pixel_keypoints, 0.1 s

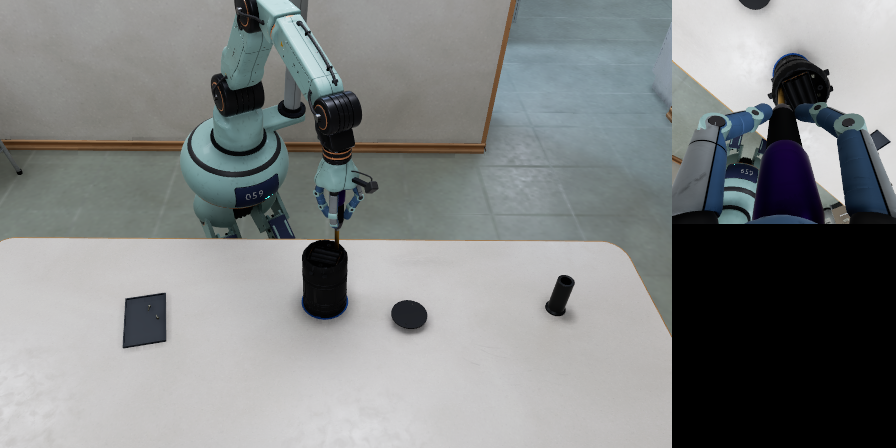R 2 -18 1301, 0 78 62, -93 22 -28, 29, tips 0 -23 147, 19 11 147, -20 12 147. Base. Camera 1109, 1 -75 -66

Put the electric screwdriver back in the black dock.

R500428508508492507490498508t500500500i495497500m504498500 B500500500
